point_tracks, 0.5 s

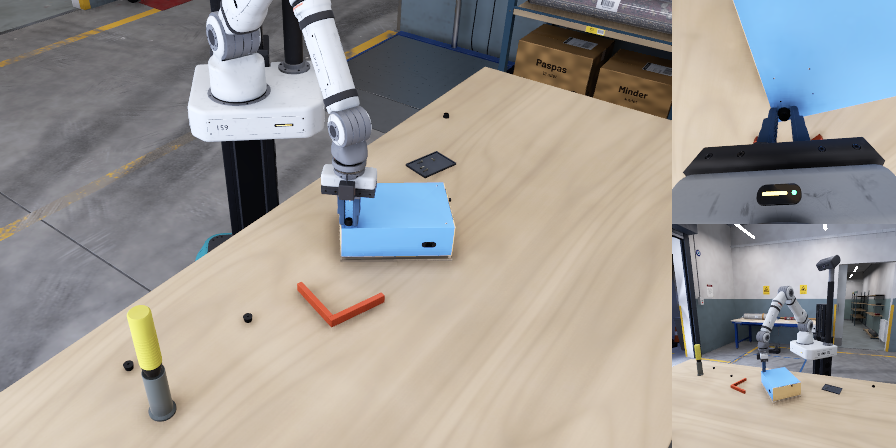R 28 -12 1463, 1 80 60, 99 9 -13, 17. Base. Camera 978, 0 -80 -60
0: (348.3, 170.2, 1.392)
1: (339.4, 216.8, 1.466)
2: (356.7, 218.3, 1.461)
base: (0.000, 0.000, 0.000)

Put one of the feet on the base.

0: (348.7, 170.8, 1.393)
1: (341.6, 217.5, 1.466)
2: (355.3, 218.6, 1.462)
